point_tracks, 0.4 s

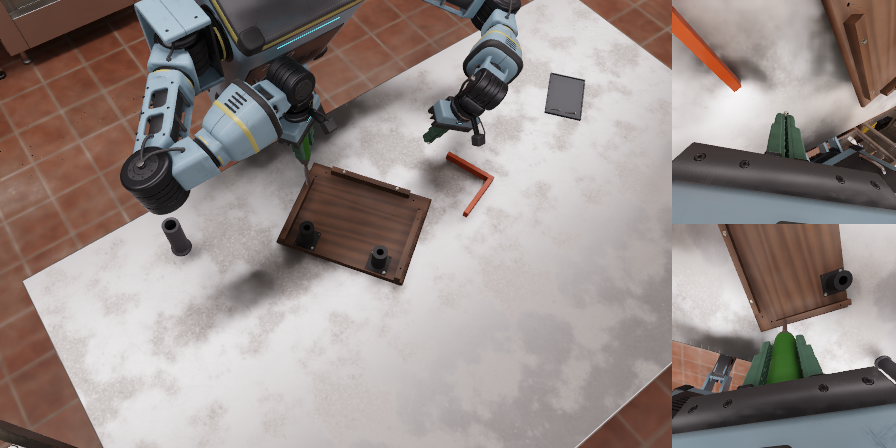R -69 -168 1250, 8 48 87, -42 81 -41, 33. L 232 -215 1415, -46 38 80, -87 -4 -49, 2. Base. Camera 1961, 1 -48 -88
0: (296.2, 110.3, 1.146)
1: (308.9, 137.3, 1.261)
2: (298.2, 155.5, 1.239)
10: (459.6, 110.0, 1.319)
11: (425.2, 135.5, 1.410)
12: (432.1, 136.6, 1.420)
base: (0.000, 0.000, 0.000)

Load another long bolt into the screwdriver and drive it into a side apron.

0: (295.8, 112.2, 1.148)
1: (304.5, 144.1, 1.258)
2: (300.4, 150.9, 1.249)
10: (489.7, 92.5, 1.344)
11: (458.0, 122.7, 1.436)
12: (464.0, 122.0, 1.446)
